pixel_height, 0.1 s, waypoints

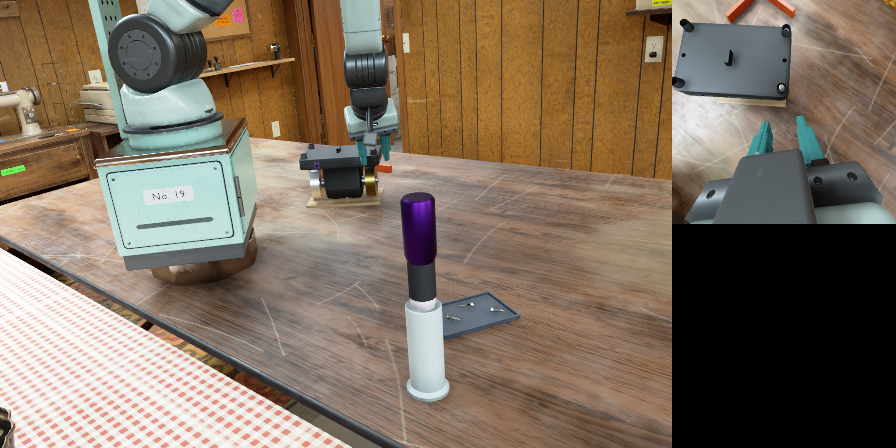R 50 280 1142, 3 84 54, 99 -8 7, 36. Camera 408, -4 35 94, 99 10 0

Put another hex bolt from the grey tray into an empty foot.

R380167109498498485500
